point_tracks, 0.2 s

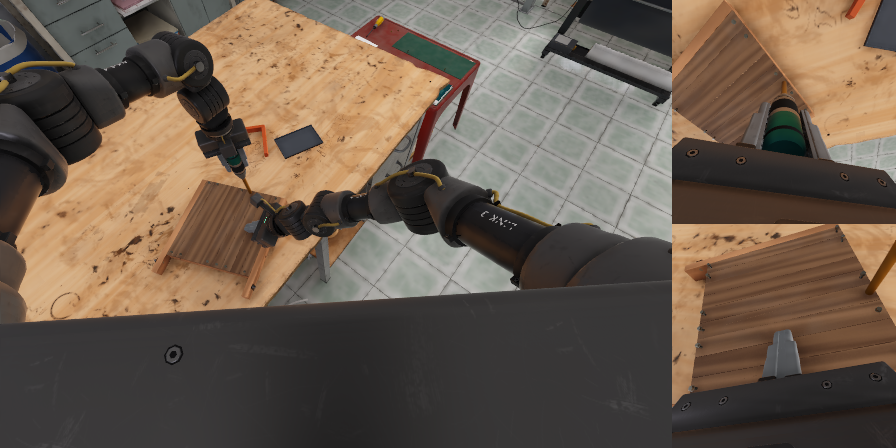R -245 12 823, -75 10 65, 26 -87 43, 0. L -264 -159 764, 0 44 90, 91 -36 18, 35. Base. Camera 792, 0 -44 -90
0: (274.9, 223.0, 0.745)
1: (247.6, 230.2, 0.819)
2: (250.2, 224.1, 0.827)
10: (219.1, 129.7, 0.656)
11: (245.5, 159.6, 0.769)
12: (225.2, 166.4, 0.759)
base: (0.000, 0.000, 0.000)

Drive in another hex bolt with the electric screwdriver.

0: (275.4, 223.6, 0.751)
1: (248.8, 231.1, 0.826)
2: (251.4, 225.0, 0.835)
10: (217.4, 127.8, 0.654)
11: (241.6, 159.3, 0.765)
12: (226.8, 164.2, 0.757)
